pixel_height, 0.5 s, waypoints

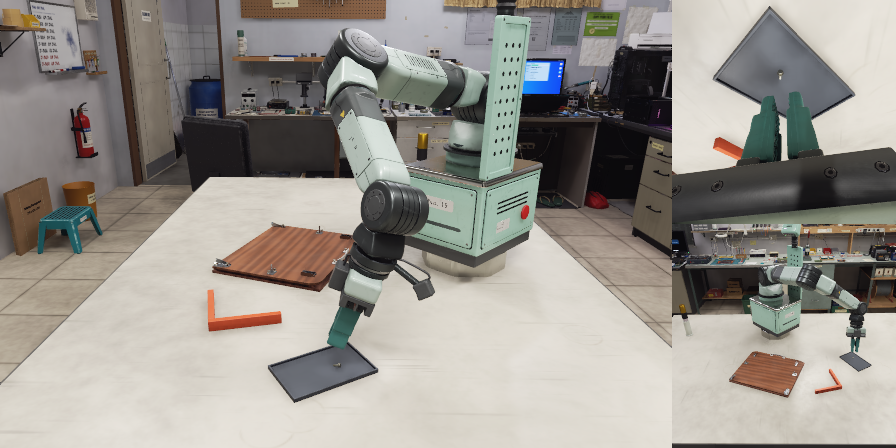R 7 425 695, -34 94 3, -9 0 -100, 12. Camera 487, 0 33 94, 100 -1 0

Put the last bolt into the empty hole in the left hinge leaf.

R340350033512521563500
